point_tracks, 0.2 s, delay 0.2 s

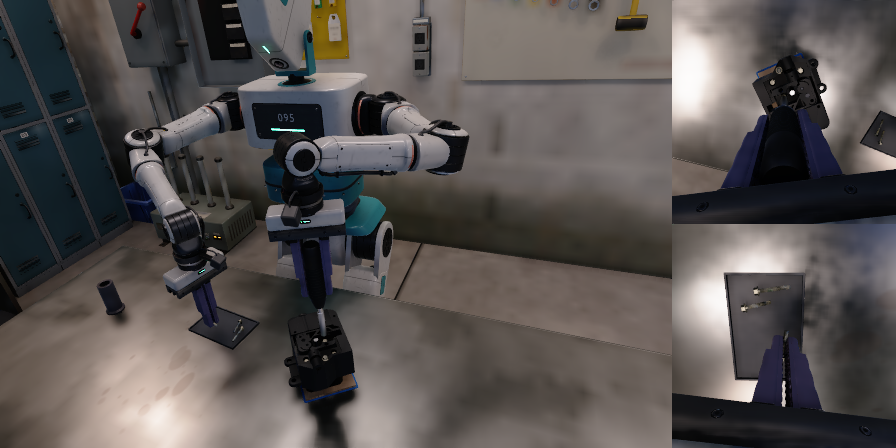R -298 226 1011, 8 86 51, -62 44 -64, 4. L -36 117 786, 10 87 48, -99 10 3, 33. Base. Camera 703, -9 -87 -48
0: (197.5, 278.3, 0.950)
1: (214.1, 315.1, 1.019)
2: (205.7, 321.1, 1.003)
10: (307.3, 230.0, 0.728)
11: (301.7, 287.4, 0.787)
12: (329.9, 284.8, 0.785)
base: (0.000, 0.000, 0.000)

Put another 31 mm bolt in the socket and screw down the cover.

0: (189.9, 270.0, 0.948)
1: (213.3, 307.9, 1.011)
2: (207.6, 315.4, 0.989)
10: (307.4, 229.4, 0.728)
11: (310.3, 286.1, 0.786)
12: (321.2, 285.1, 0.785)
